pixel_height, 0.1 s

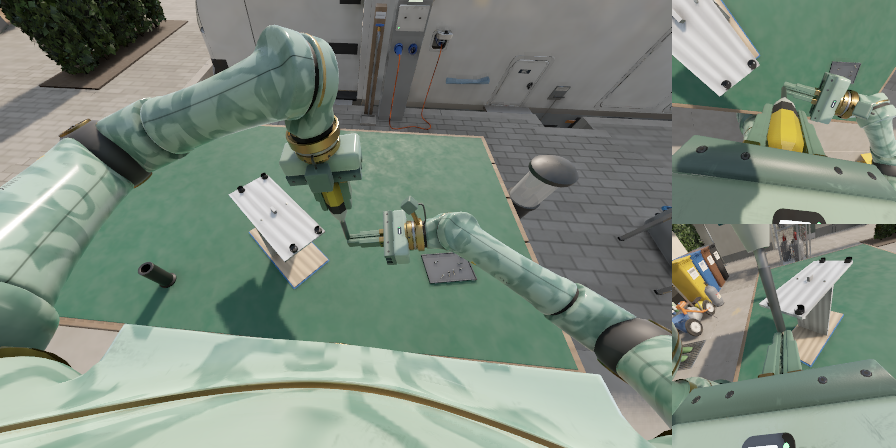R 40 455 252, -94 33 9, 9 0 100, 2. L 0 318 255, 21 98 -1, 97 -21 -8, 33. Base. Head 5 57. Camera 676, 0 84 55, 100 0 0

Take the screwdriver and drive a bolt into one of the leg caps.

R352239222500500500498 L336202357500500500467 B500500500
